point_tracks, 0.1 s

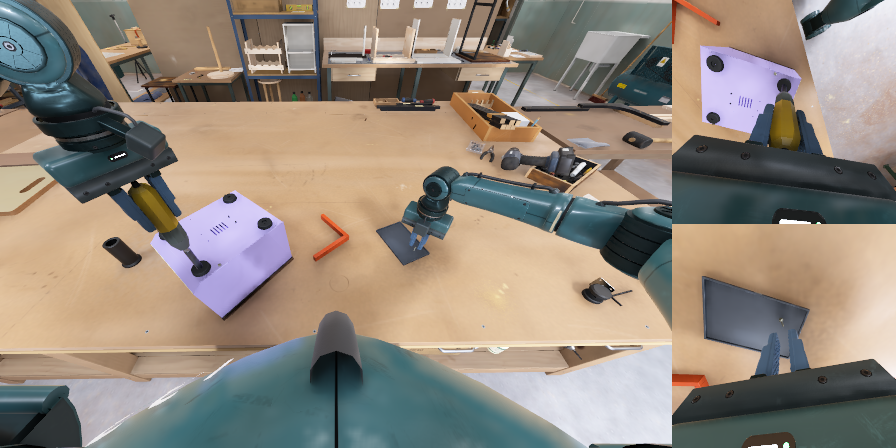R 233 55 644, 0 69 72, 82 41 -39, 14. L -269 -13 342, 0 69 72, -56 60 -58, 29. Base. Head 0 46. Camera 547, 0 -69 -72
0: (428.5, 211.7, 0.558)
1: (410.2, 239.5, 0.651)
2: (421.6, 244.7, 0.638)
10: (99.2, 138.5, 0.256)
11: (141.5, 224.1, 0.328)
12: (174.3, 205.5, 0.356)
base: (0.000, 0.000, 0.000)
head: (0.001, 0.803)

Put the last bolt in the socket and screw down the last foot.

0: (426.7, 215.5, 0.569)
1: (408.1, 241.9, 0.663)
2: (421.0, 248.0, 0.647)
10: (101.5, 141.2, 0.258)
11: (153.1, 219.8, 0.339)
12: (166.3, 212.2, 0.350)
head: (0.002, 0.801)
